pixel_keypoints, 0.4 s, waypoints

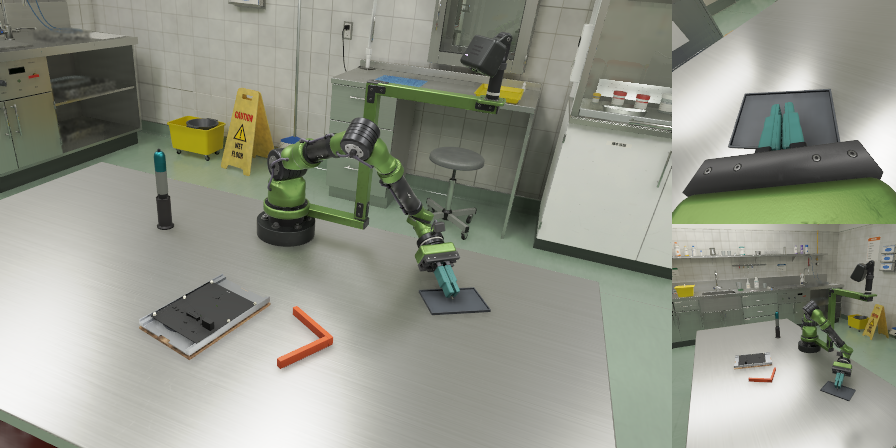R 280 161 1244, 26 81 -52, -94 9 -33, 6. Camera 703, 7 -89 -44

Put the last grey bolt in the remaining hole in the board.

R592517475609581475602582478
